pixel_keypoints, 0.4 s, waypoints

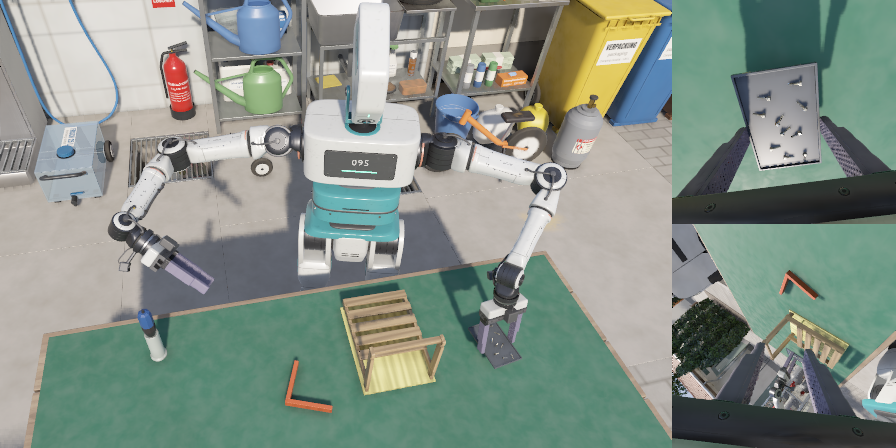R -344 159 1377, 79 59 15, -2 -23 97, 52. L 479 354 1555, 3 83 56, 93 -23 29, 96. Base. Camera 1395, 4 -70 -71

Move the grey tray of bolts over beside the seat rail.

R332549500 L618599480628641477600651484 B500500500
